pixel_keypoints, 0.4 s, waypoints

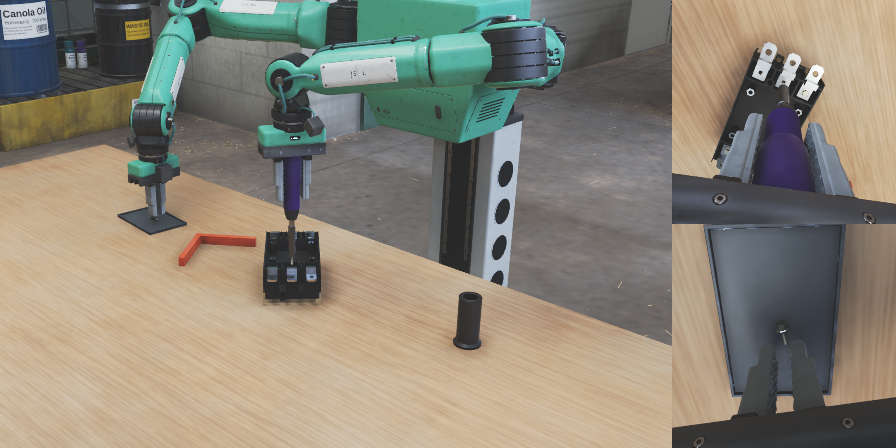R -408 -33 1941, -1 93 36, 64 -27 72, 12. L -78 -56 1517, -1 93 36, -96 10 -28, 35. Camera 1479, 1 -93 -37

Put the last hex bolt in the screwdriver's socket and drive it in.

R318410503314489501329481505 L455362503451461506461459500
